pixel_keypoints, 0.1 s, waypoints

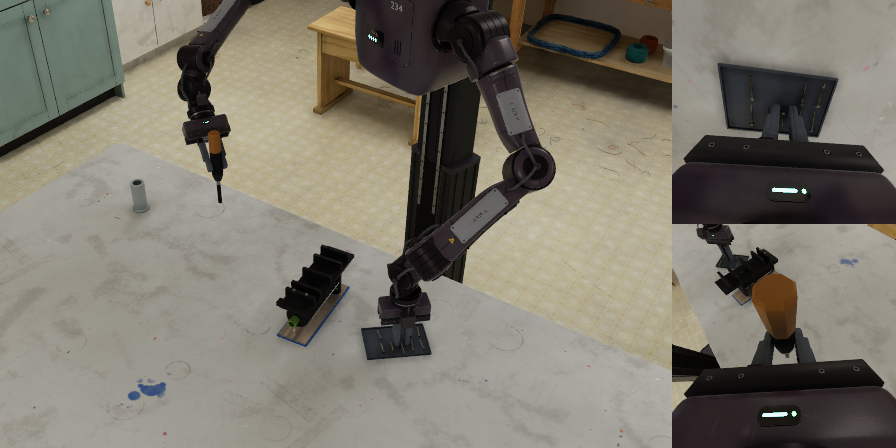R -298 -148 1983, 30 94 -16, -91 24 -33, 28. L 150 264 1820, -1 79 61, 99 -9 13, 12. Base. Camera 1332, 1 -79 -61

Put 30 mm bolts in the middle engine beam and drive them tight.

R368345500385409497377412502 L567613500571669500557671500 B500501500
